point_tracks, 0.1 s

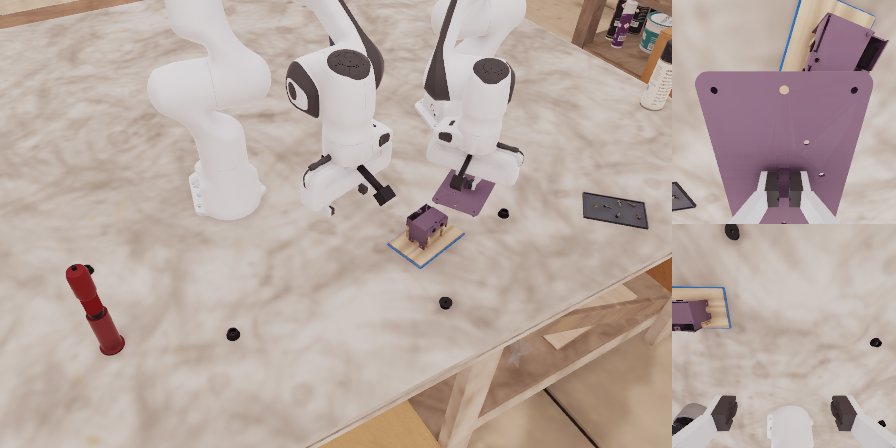R 20 -49 1057, 0 72 70, -72 48 -49, 79. L 298 -94 1258, 0 72 70, -87 -34 35, 7. Camera 1705, 0 -72 -70
0: (346.6, 146.0, 0.974)
1: (363.9, 185.6, 1.082)
2: (326.7, 209.6, 1.033)
10: (475.9, 137.6, 1.174)
11: (461.0, 179.4, 1.263)
12: (472.5, 183.2, 1.253)

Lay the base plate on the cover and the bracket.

0: (346.5, 146.0, 0.974)
1: (363.8, 185.6, 1.082)
2: (326.6, 209.6, 1.033)
10: (458.5, 145.0, 1.156)
11: (446.0, 187.0, 1.244)
12: (453.9, 190.7, 1.235)
